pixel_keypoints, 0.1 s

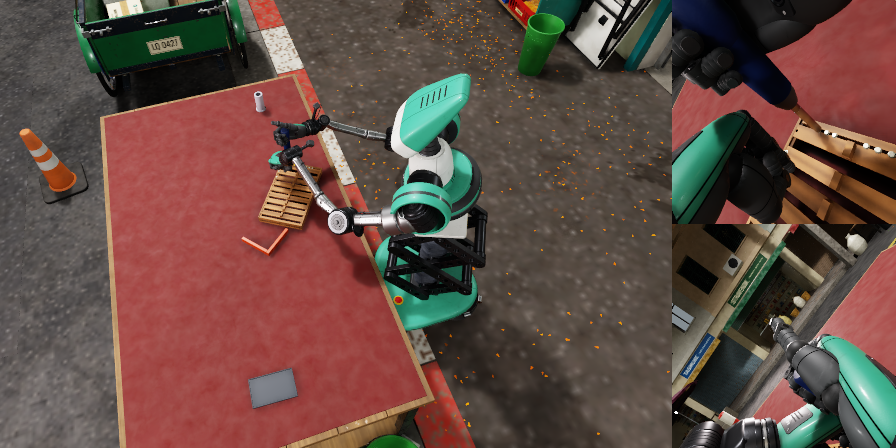R -220 -322 1868, -34 73 -60, -94 -31 16, 0, tips 67 94 80, 22 46 82, 5 40 78, -11 37 71, -29 43 74. L -216 -226 1996, 3 56 83, 64 62 -45, 0, tips 21 -44 81, 17 -48 125, 7 -43 74, -10 -40 66, -22 -39 59. Base. Camera 1579, -2 -56 -83

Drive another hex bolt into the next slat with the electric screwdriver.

R455351501446379501441377501t498502500i499500496m500502495r500501496l500500499 L445389500451422499446416501t500500500i500499500m500500500r500500500l501500500 B500500500
